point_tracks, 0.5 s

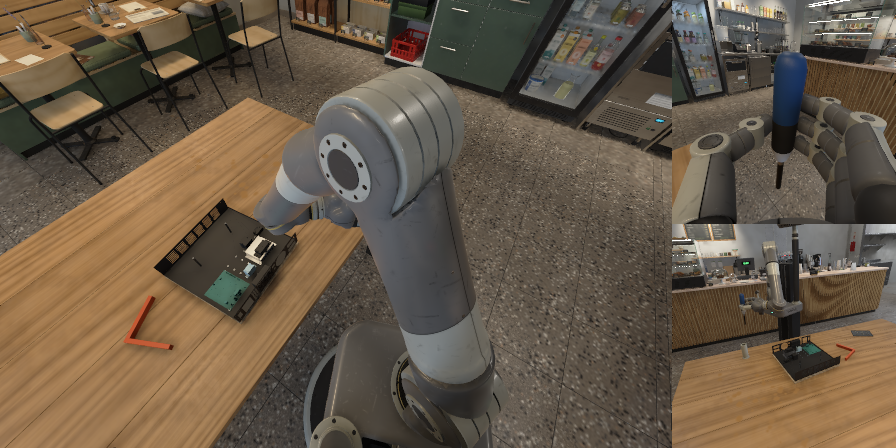R 139 -66 630, 97 -14 18, 22 81 -55, 26, tips 0 -24 175, 30 25 177, 0 25 177, -30 24 178. Base. Head 12 56. Camera 788, 0 -56 -83
0: (344.2, 202.3, 0.608)
1: (388.6, 189.3, 0.643)
2: (394.9, 203.3, 0.618)
3: (0.000, -0.024, 0.175)
4: (0.030, 0.025, 0.177)
5: (0.000, 0.025, 0.177)
6: (-0.030, 0.024, 0.178)
base: (0.000, 0.000, 0.000)
head: (0.209, 0.977)

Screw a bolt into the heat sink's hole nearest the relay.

0: (337.0, 204.8, 0.605)
1: (382.0, 192.0, 0.637)
2: (386.6, 201.5, 0.621)
3: (0.000, -0.001, 0.166)
4: (0.030, 0.013, 0.174)
5: (0.000, 0.011, 0.173)
6: (-0.030, 0.010, 0.173)
base: (0.000, 0.000, 0.256)
